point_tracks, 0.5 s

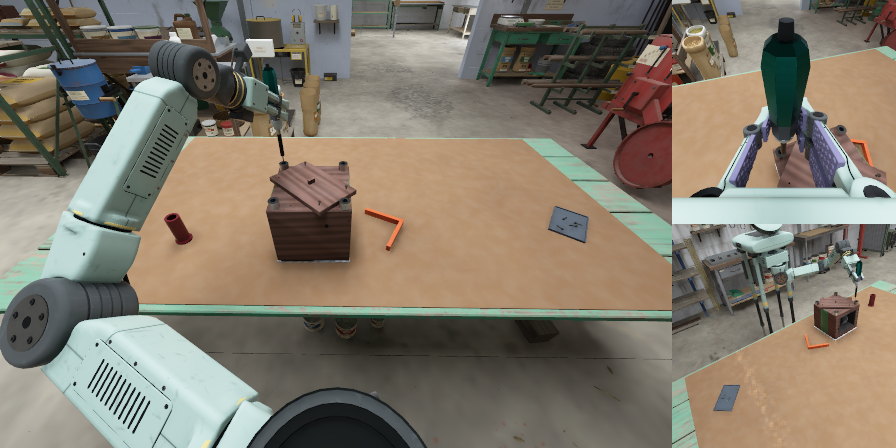R -144 -274 602, 31 -19 93, 94 23 -27, 28. Base. Head 0 43. Camera 565, 0 -73 -68
0: (241.1, 93.7, 0.491)
1: (265.6, 106.8, 0.609)
2: (283.3, 109.0, 0.596)
base: (0.000, 0.000, 0.000)
head: (0.005, 0.751)

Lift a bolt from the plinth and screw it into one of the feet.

0: (243.2, 92.5, 0.497)
1: (271.9, 105.9, 0.611)
2: (279.2, 106.8, 0.606)
